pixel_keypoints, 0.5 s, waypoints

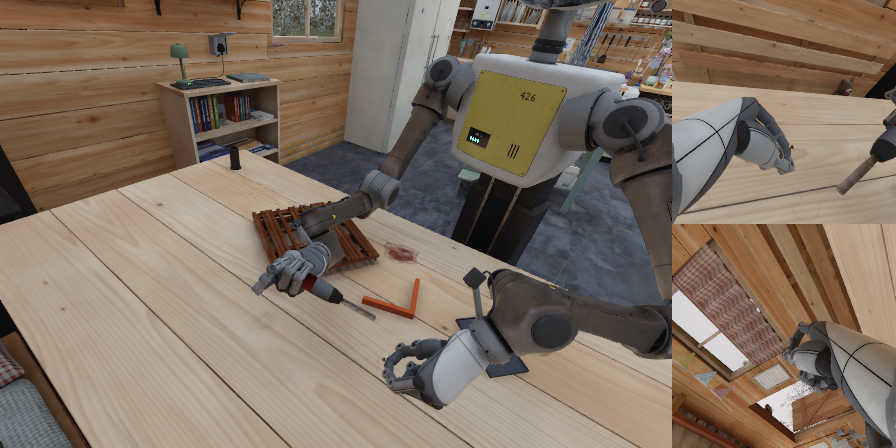R -75 52 493, 13 -38 -91, -60 70 -38, 0, tips 25 84 119, 26 83 97, 6 36 62, -12 32 59. L 89 233 506, -60 27 75, 52 -58 63, 0, tips 19 -45 122, 20 -56 123, 7 -48 68, -11 -46 61. Base. Camera 605, 9 -82 -57

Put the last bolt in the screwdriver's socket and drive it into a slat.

R453572499458537501448554497t503512490i500494499m500503498r500503497 L609682583553670571547687567t502496499i500505497m500500501 B500500500
